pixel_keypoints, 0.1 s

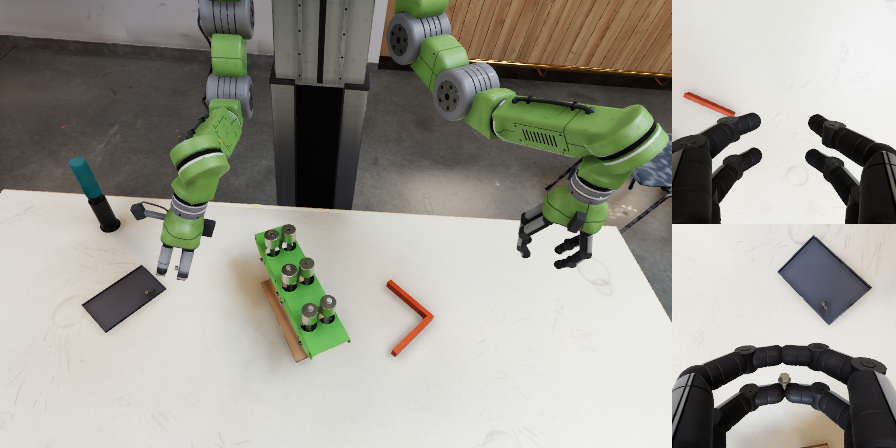R -323 90 805, -39 77 50, -17 -59 79, 0, tips 18 -6 129, 18 4 129, -18 8 129, -18 -8 129. L 385 48 756, -7 66 75, 93 32 -20, 42, tips 18 29 147, 18 -29 147, -18 -29 146, -18 29 147. Base. Camera 1591, 7 -66 -75

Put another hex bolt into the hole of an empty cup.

R381483494357564471356554471t500507495i500489493m500488493r500512493 L738470500722545501690530499t500499500i500500500m500499500r500501500 B500500500
